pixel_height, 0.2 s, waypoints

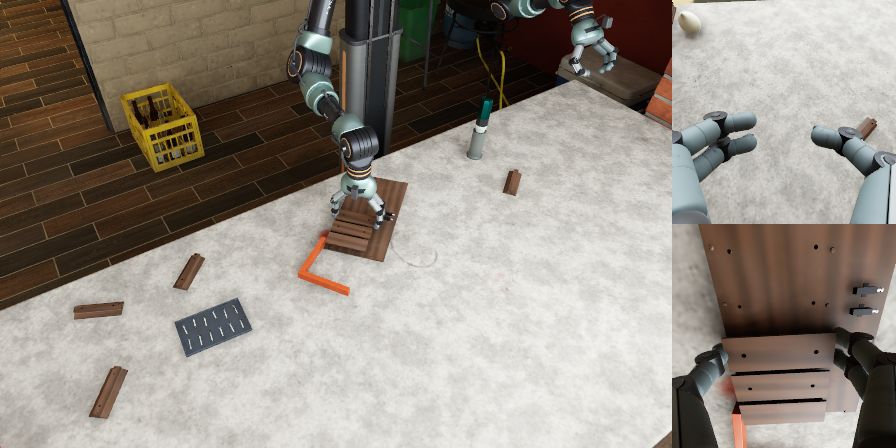R 56 939 972, 1 100 -1, 96 -2 -29, 98, tips 0 -62 145, 12 53 147, -12 53 146. L 713 704 1290, 27 71 -65, -93 0 -38, 47, tips 0 33 129, 12 -31 130, -12 -32 130. Base. Camera 964, 0 70 71, 100 0 0

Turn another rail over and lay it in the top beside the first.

R356217023500500500485t500514501i500491500m500489500 L596074260500500500501i500500500m500500501 B500500500
